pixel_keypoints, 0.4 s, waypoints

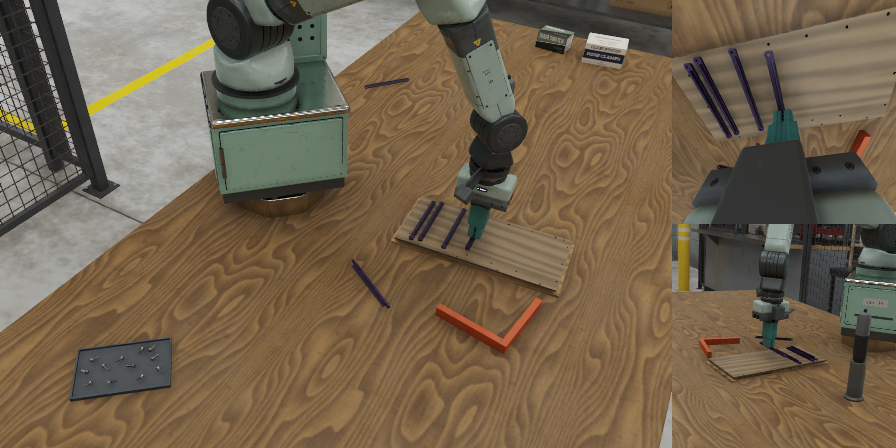R 262 9 1158, -1 77 64, 89 30 -34, 3. Camera 809, 1 -76 -65

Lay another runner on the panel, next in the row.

R649436518634511516642514518
